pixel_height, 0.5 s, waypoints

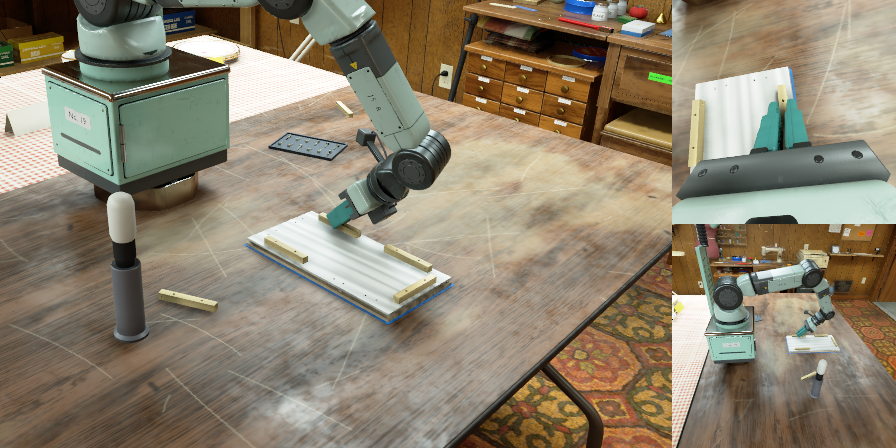R 35 620 1225, -53 71 47, 68 1 73, 10. Camera 655, 2 46 89, 100 -5 0

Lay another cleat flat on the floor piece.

R337216035500500500514
